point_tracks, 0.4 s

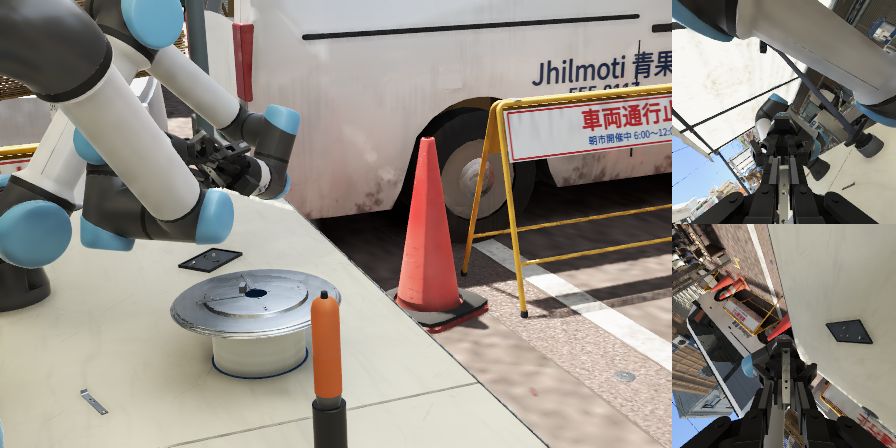R -234 -97 1390, 34 9 94, -69 70 18, 24. L -232 -111 1464, -35 -9 -93, -68 71 19, 9. Camera 557, -4 -95 -30
0: (161.0, 154.6, 1.277)
1: (207.1, 157.1, 1.386)
2: (190.2, 175.3, 1.394)
10: (237.2, 171.4, 1.576)
11: (201.5, 167.3, 1.466)
12: (211.8, 156.0, 1.461)

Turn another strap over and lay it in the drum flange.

0: (162.1, 155.2, 1.281)
1: (208.0, 157.8, 1.389)
2: (191.2, 175.9, 1.397)
10: (237.1, 171.4, 1.576)
11: (201.8, 166.9, 1.467)
12: (211.4, 156.4, 1.462)
